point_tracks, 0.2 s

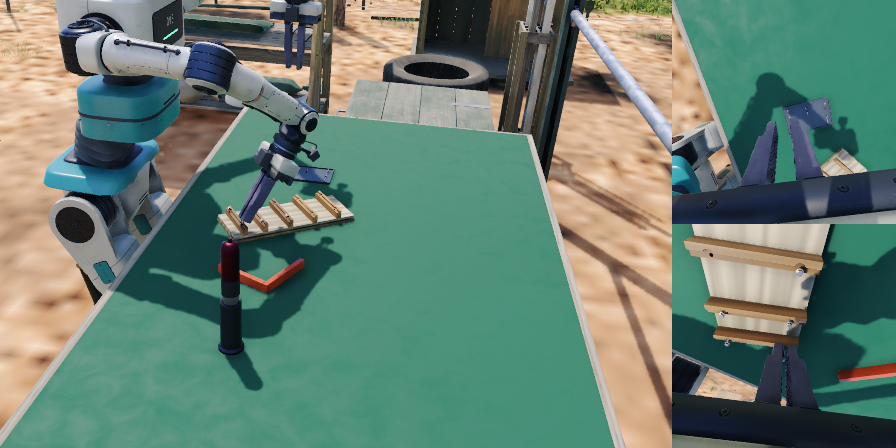R -206 -19 1673, -50 84 19, 45 44 -78, 6. L -114 -434 1969, -6 88 47, 97 16 -17, 18. Base. Camera 1598, 6 -88 -47
0: (270.7, 170.1, 1.650)
1: (243.5, 212.3, 1.683)
2: (247.5, 217.2, 1.663)
10: (294.5, 18.1, 1.913)
11: (299.8, 63.8, 1.966)
12: (286.3, 62.1, 1.973)
base: (0.000, 0.000, 0.000)

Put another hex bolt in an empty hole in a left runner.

0: (270.7, 170.8, 1.651)
1: (244.0, 213.5, 1.682)
2: (247.1, 217.3, 1.666)
10: (294.6, 18.2, 1.913)
11: (299.8, 63.8, 1.966)
12: (286.3, 62.2, 1.973)
